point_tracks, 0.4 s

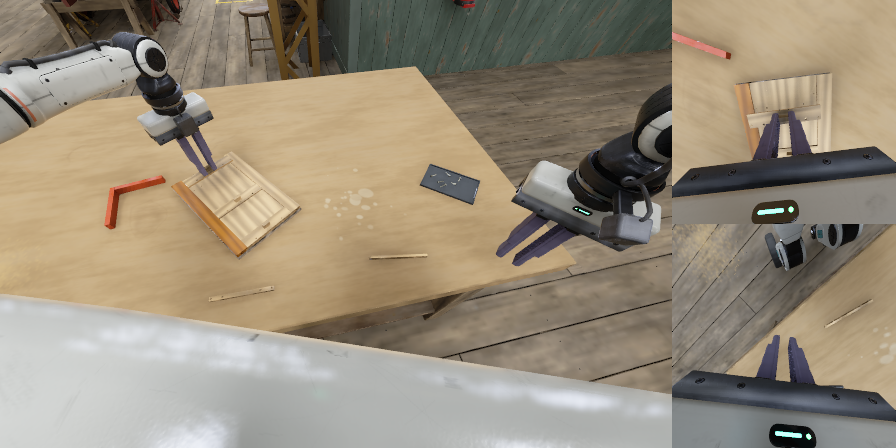R 311 52 426, 1 55 84, -79 -51 34, 17. L -341 -150 635, 0 55 83, 65 -63 42, 17. Base. Camera 517, 0 -55 -84
0: (564.9, 212.5, 0.326)
1: (522.2, 258.2, 0.419)
2: (500.5, 246.6, 0.432)
10: (181.9, 125.9, 0.535)
11: (212.0, 162.6, 0.643)
12: (199.7, 170.1, 0.628)
base: (0.000, 0.000, 0.000)

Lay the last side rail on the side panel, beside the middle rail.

0: (565.0, 212.5, 0.325)
1: (522.2, 258.3, 0.419)
2: (500.5, 246.6, 0.432)
10: (185.4, 129.7, 0.544)
11: (211.9, 166.8, 0.648)
12: (205.3, 170.8, 0.640)
